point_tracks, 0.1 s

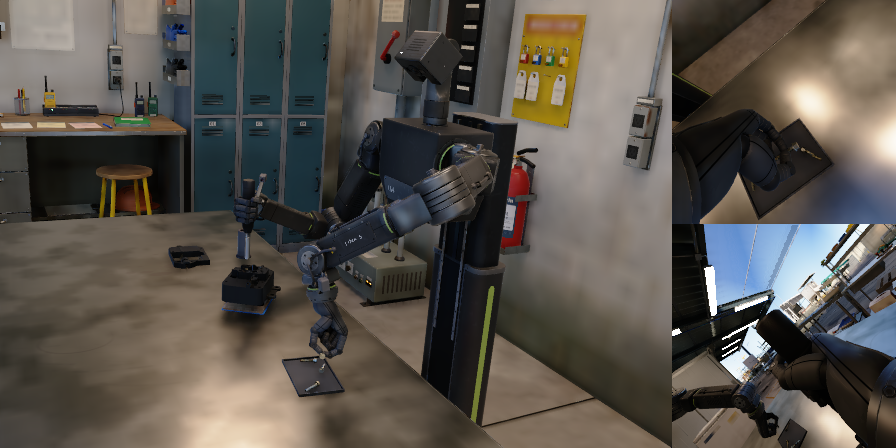R -188 -39 1620, 65 19 -74, -75 -1 -66, 0, tips 31 53 87, 16 29 61, 4 27 61, -7 23 58, -18 23 58. L -35 271 1339, -46 88 -14, -81 -48 -34, 0, tips 15 -34 90, 16 -45 91, 5 -37 55, -8 -35 49, -18 -35 44. Base. Camera 699, 6 -96 -28
0: (233.2, 199.5, 1.709)
1: (262.4, 207.4, 1.627)
2: (255.8, 207.1, 1.614)
3: (0.031, 0.053, 0.087)
4: (0.016, 0.029, 0.061)
5: (0.004, 0.027, 0.061)
6: (-0.007, 0.023, 0.058)
7: (-0.018, 0.023, 0.058)
10: (344.9, 302.7, 1.356)
11: (314.0, 352.9, 1.336)
12: (321.9, 356.9, 1.343)
13: (0.015, -0.034, 0.090)
14: (0.016, -0.045, 0.091)
15: (0.005, -0.037, 0.055)
16: (-0.008, -0.035, 0.049)
17: (-0.018, -0.035, 0.044)
base: (0.000, 0.000, 0.000)

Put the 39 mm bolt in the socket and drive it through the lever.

0: (233.4, 199.0, 1.708)
1: (262.6, 207.1, 1.627)
2: (255.9, 206.9, 1.614)
3: (0.028, 0.063, 0.080)
4: (0.018, 0.038, 0.042)
5: (0.005, 0.038, 0.047)
6: (-0.009, 0.036, 0.041)
7: (-0.019, 0.034, 0.037)
10: (340.4, 304.9, 1.350)
11: (302.2, 349.7, 1.318)
12: (309.7, 355.5, 1.323)
13: (0.017, -0.047, 0.082)
14: (0.019, -0.031, 0.081)
15: (0.005, -0.038, 0.054)
16: (-0.008, -0.035, 0.048)
17: (-0.018, -0.035, 0.043)
